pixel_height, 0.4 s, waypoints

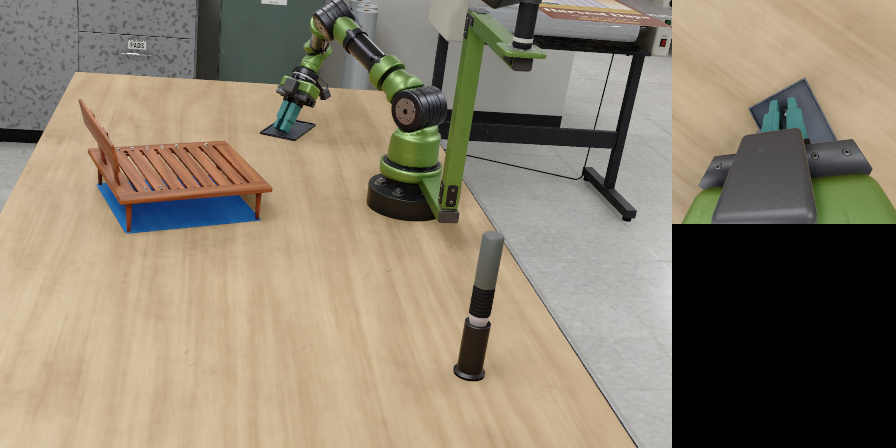R -66 726 2240, -33 84 -43, -79 1 61, 12. Camera 748, 4 40 92, 100 -10 0

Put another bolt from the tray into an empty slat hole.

R283125022471500524500
